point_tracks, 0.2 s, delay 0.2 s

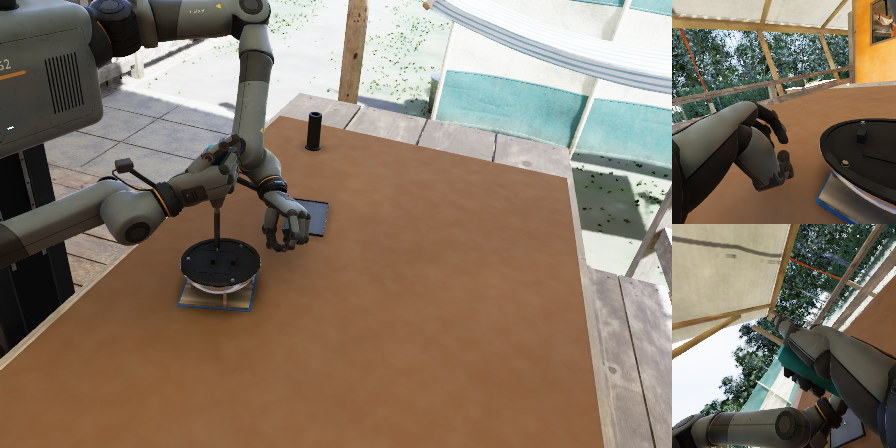R -201 -145 1006, 28 -73 62, 95 14 -26, 0, tips 71 93 78, 24 39 90, 6 28 77, -12 29 73. L -108 58 1100, -7 99 -12, -78 2 62, 1, tips 17 -34 107, 25 -59 109, 6 -44 75, -13 -40 67. Base. Camera 1478, 10 -83 -55
0: (198.4, 189.5, 0.931)
1: (221.8, 144.3, 1.009)
2: (231.5, 145.3, 1.003)
3: (0.071, 0.093, 0.078)
4: (0.024, 0.039, 0.090)
5: (0.006, 0.028, 0.077)
6: (-0.012, 0.029, 0.073)
10: (286.2, 193.3, 1.115)
11: (277.8, 251.4, 1.107)
12: (285.4, 251.6, 1.094)
13: (0.017, -0.034, 0.107)
14: (0.025, -0.059, 0.109)
15: (0.006, -0.044, 0.075)
16: (-0.013, -0.040, 0.067)
base: (0.000, 0.000, 0.000)

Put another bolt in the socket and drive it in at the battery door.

0: (197.9, 187.6, 0.929)
1: (221.3, 142.5, 1.007)
2: (231.1, 143.6, 1.002)
3: (0.066, 0.095, 0.079)
4: (0.024, 0.038, 0.083)
5: (0.006, 0.029, 0.070)
6: (-0.012, 0.030, 0.068)
10: (286.2, 193.2, 1.115)
11: (277.8, 251.3, 1.107)
12: (285.3, 251.4, 1.094)
13: (0.017, -0.033, 0.107)
15: (0.006, -0.044, 0.074)
16: (-0.013, -0.040, 0.066)
